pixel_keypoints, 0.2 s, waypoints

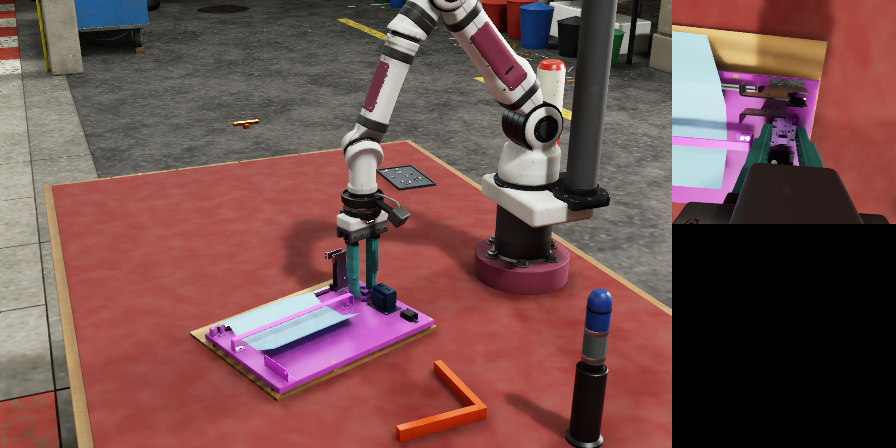R 46 108 1454, 1 93 38, 78 -25 58, 27. Camera 1456, -2 -92 -38

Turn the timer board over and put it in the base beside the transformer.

R526496500514600499538585502
